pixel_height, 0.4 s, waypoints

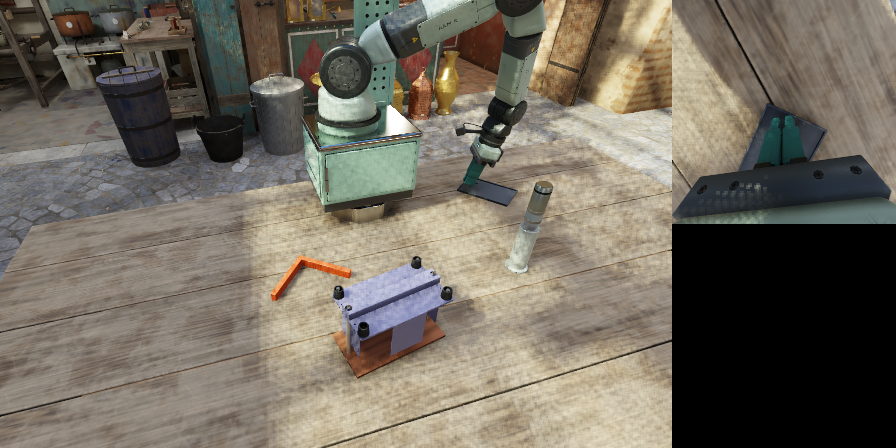R 383 589 988, -26 97 1, 4 0 100, 6. Camera 618, -2 60 80, 100 3 0

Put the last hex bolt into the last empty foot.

R490147157502530514494
